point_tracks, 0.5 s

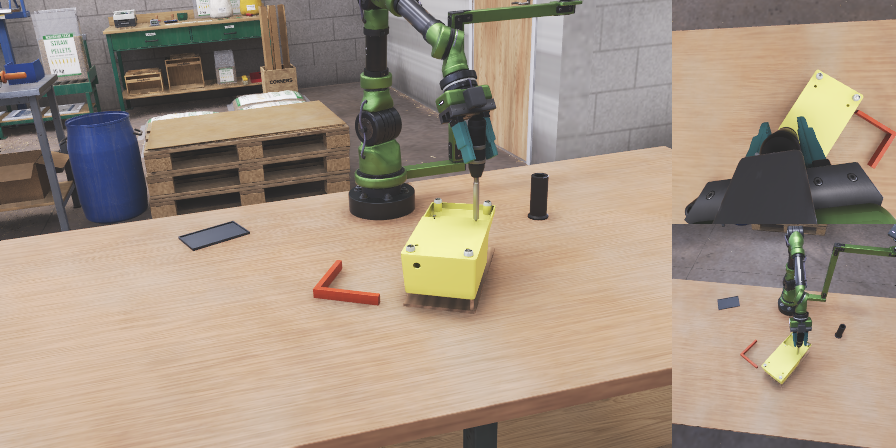R 267 -131 1203, 25 96 -11, -92 20 -34, 37. Camera 604, -7 -92 -38
0: (460.9, 91.9, 1.216)
1: (491.7, 150.0, 1.213)
2: (465.5, 155.2, 1.193)

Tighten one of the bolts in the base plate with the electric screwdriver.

0: (461.0, 95.1, 1.218)
1: (482.9, 155.0, 1.209)
2: (473.7, 156.8, 1.202)
